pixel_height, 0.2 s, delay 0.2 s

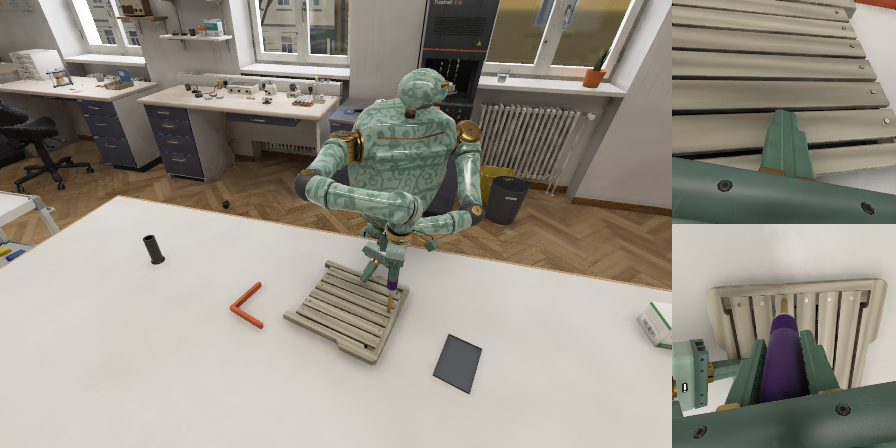R 163 627 643, 1 100 -1, -31 0 -95, 30. L 97 780 772, -56 56 -60, -73 0 68, 0. Base. Camera 823, 0 58 81, 100 0 0

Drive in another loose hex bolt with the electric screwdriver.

R393273190501501500490 L363279036501500499501 B500500500
